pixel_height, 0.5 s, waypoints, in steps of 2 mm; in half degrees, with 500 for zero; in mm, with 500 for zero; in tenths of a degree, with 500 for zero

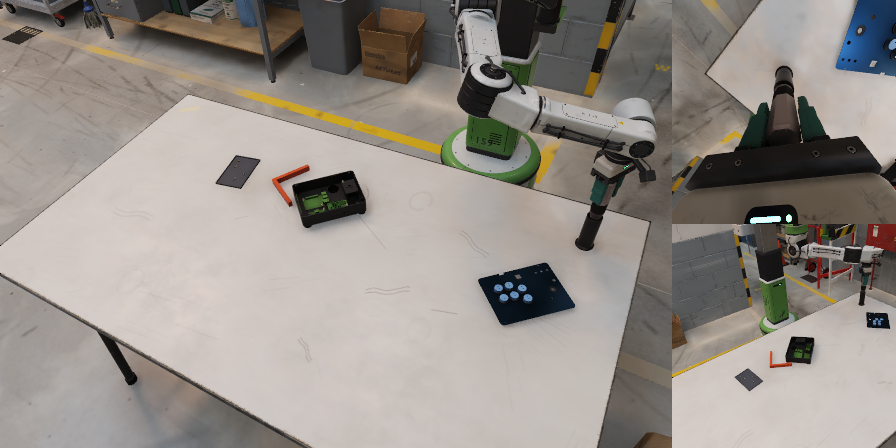R 577 947 937, 0 100 1, -87 0 -50, 39. Base. Camera 1897, -7 73 68, 100 9 0

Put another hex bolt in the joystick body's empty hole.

R604192478499500500511 B500500500
